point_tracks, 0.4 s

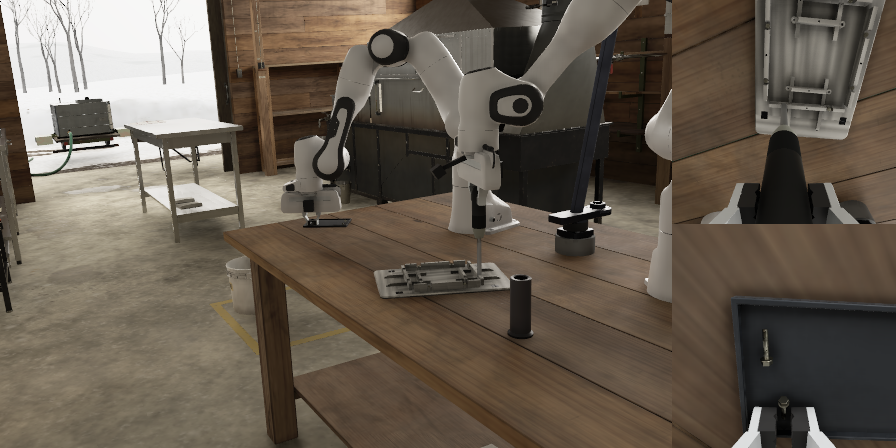R -80 -8 2162, 7 97 24, 99 -3 -16, 9. L 322 -59 1462, 4 97 23, -11 -23 97, 31. Camera 523, -6 -97 -24
0: (308.7, 185.5, 2.133)
1: (307.1, 220.6, 2.164)
2: (315.6, 220.4, 2.160)
10: (477.4, 144.0, 1.434)
11: (473.2, 194.8, 1.486)
12: (480.6, 199.0, 1.437)

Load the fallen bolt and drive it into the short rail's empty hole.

0: (308.7, 185.5, 2.133)
1: (305.6, 220.7, 2.165)
2: (317.1, 220.4, 2.159)
10: (478.1, 145.7, 1.435)
11: (475.8, 197.7, 1.473)
12: (478.7, 199.3, 1.453)
